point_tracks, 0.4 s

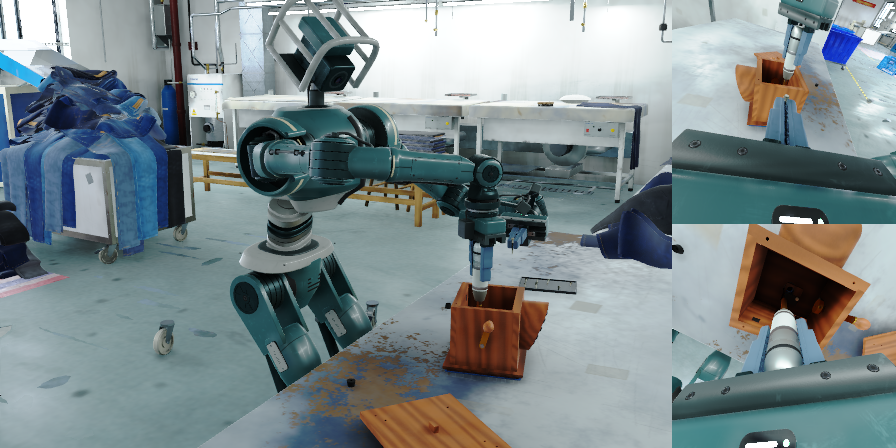R 293 98 1427, 2 97 24, 30 22 -93, 32. L 406 43 1607, -45 39 -80, -89 -10 45, 2. Base. Camera 623, -2 -97 -24
0: (480.9, 213.9, 1.399)
1: (473.0, 267.9, 1.451)
2: (485.6, 275.1, 1.403)
10: (524.7, 221.4, 1.703)
11: (507.7, 241.2, 1.612)
12: (517.4, 242.3, 1.602)
base: (0.000, 0.000, 0.000)

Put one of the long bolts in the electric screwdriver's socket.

0: (480.6, 216.8, 1.400)
1: (476.6, 272.8, 1.438)
2: (481.5, 275.7, 1.419)
10: (520.5, 224.6, 1.687)
11: (502.7, 238.2, 1.590)
12: (513.7, 239.4, 1.579)
